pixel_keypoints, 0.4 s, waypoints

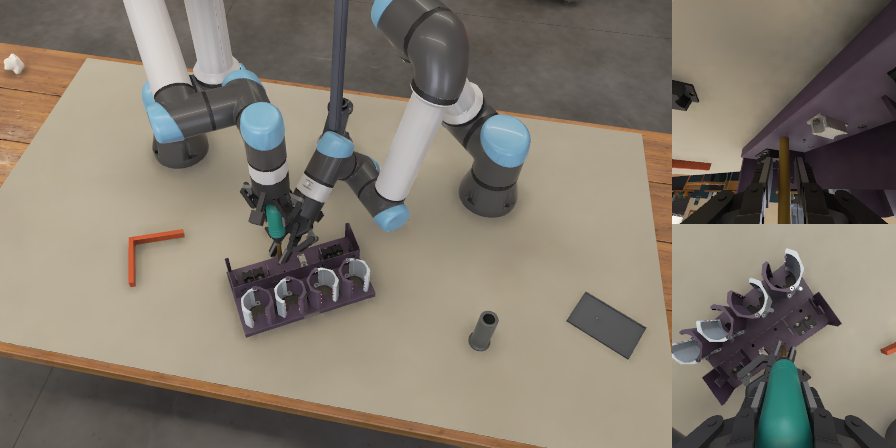R -130 -20 1306, 0 57 83, -96 -23 16, 36. L -127 61 1425, -47 86 22, 77 51 -37, 24. Camera 2011, 0 -59 -81

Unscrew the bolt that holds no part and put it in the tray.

R434432500449488501429481499
